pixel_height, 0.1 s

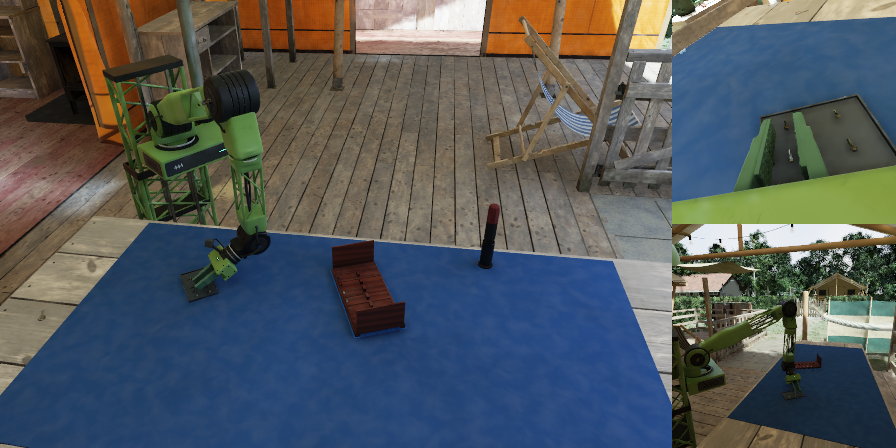R -481 1070 1262, -78 50 -38, -43 0 90, 24. Base. Camera 1097, -2 56 83, 100 3 0

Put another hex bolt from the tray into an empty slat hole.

R193286025500498500486 B500500500
